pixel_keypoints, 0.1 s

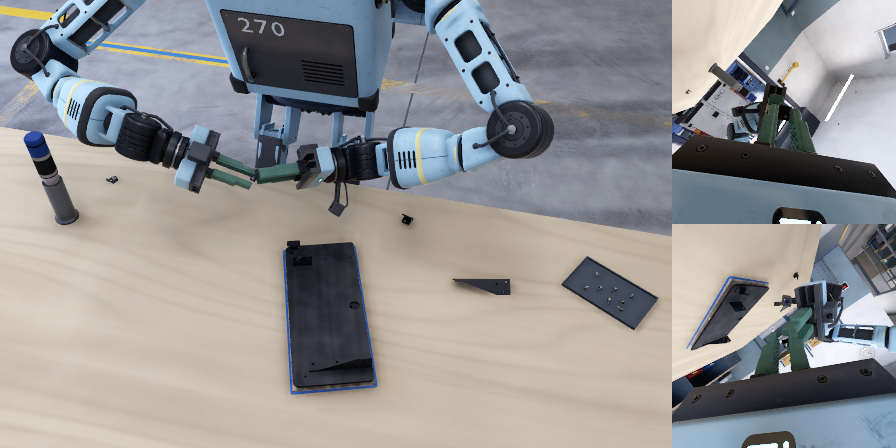R -166 -86 1192, 92 34 18, 28 -91 31, 15. L -134 -90 1188, -92 17 -34, 30 -23 -93, 18. Base. Camera 959, 1 -69 -72

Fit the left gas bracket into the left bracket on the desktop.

R349395499409441500414420499 L487414500430423502426430498
